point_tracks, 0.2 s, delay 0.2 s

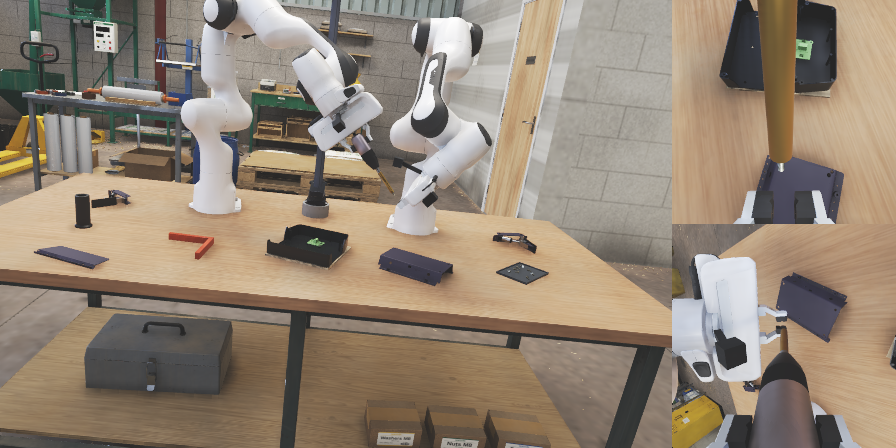R 66 -221 1354, 55 83 8, -80 50 34, 37. L 185 -59 1371, -70 62 36, 25 -27 93, 12. Camera 527, 10 -95 -30
0: (334.8, 104.8, 1.344)
1: (367.7, 136.3, 1.344)
2: (350.8, 147.8, 1.364)
10: (435.4, 173.5, 1.327)
11: (402.6, 200.5, 1.386)
12: (401.1, 203.2, 1.356)

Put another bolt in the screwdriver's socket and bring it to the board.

0: (337.2, 109.8, 1.346)
1: (368.6, 142.2, 1.348)
2: (354.5, 151.7, 1.364)
10: (435.4, 173.5, 1.327)
11: (402.6, 200.5, 1.386)
12: (401.2, 203.2, 1.356)
